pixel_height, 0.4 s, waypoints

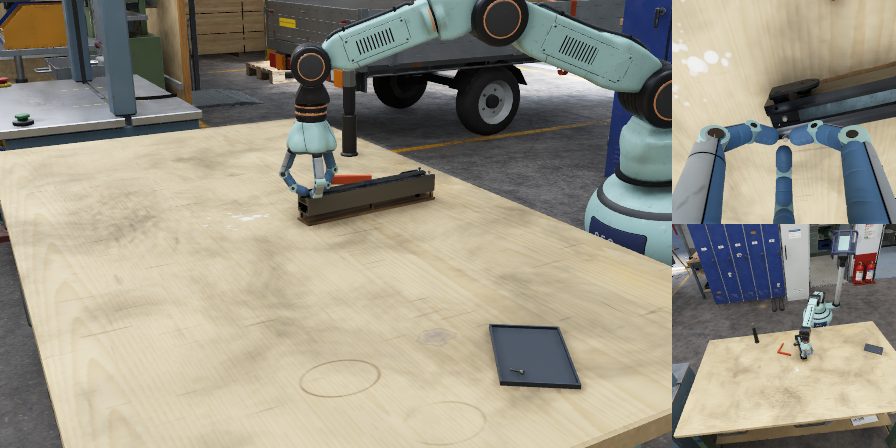R -50 429 1341, -1 100 -1, 98 0 -22, 14, tips 0 -15 133, 13 8 133, -13 7 132. Base. Camera 489, 0 34 94, 100 1 0

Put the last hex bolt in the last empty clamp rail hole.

R312174103500500500501t500501499i500500500m500500500 B500502500
